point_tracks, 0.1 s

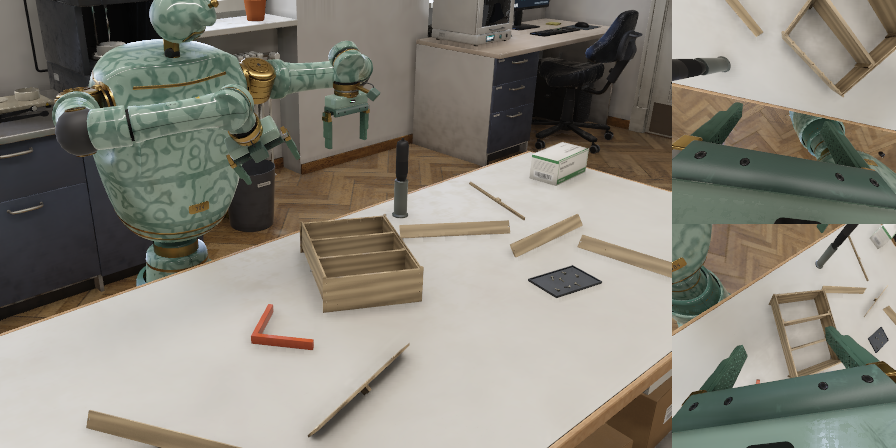R -143 -128 1561, 30 48 82, 89 -45 -6, 110. L 27 -223 1862, 0 91 41, -76 27 -59, 110. Base. Camera 834, 0 -91 -41
0: (248.2, 132.9, 1.462)
1: (244.1, 178.3, 1.565)
2: (296.2, 151.4, 1.557)
10: (345.4, 93.4, 1.812)
11: (326.3, 143.4, 1.823)
12: (363.5, 133.6, 1.900)
base: (0.000, 0.000, 0.000)

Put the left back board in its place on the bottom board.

0: (246.4, 138.1, 1.434)
1: (256.5, 165.6, 1.562)
2: (305.0, 144.3, 1.506)
10: (345.2, 93.4, 1.813)
11: (326.1, 143.4, 1.824)
12: (363.3, 133.6, 1.900)
